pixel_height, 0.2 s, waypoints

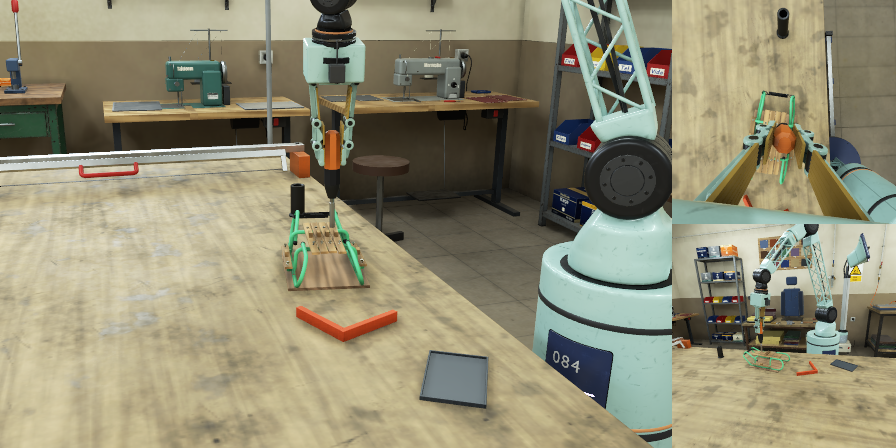R -5 302 1484, -1 99 15, 99 -2 14, 33. Base. Camera 547, 0 30 95, 100 -1 0

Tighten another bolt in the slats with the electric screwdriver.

R331152244500500500468
